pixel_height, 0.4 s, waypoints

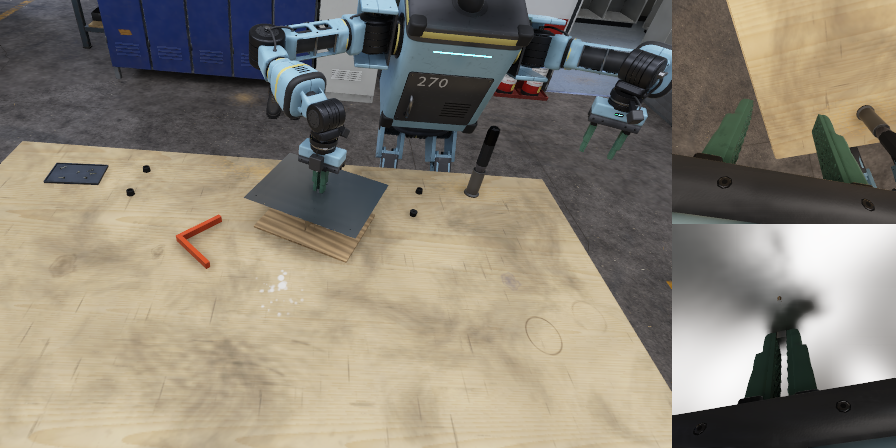R 25 715 969, 0 100 0, 92 0 -40, 8. L 709 539 976, 0 100 0, -91 0 41, 56. Base. Camera 837, 6 65 75, 100 -10 0

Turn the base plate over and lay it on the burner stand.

R319186122500500500516 L596149298 B500500500
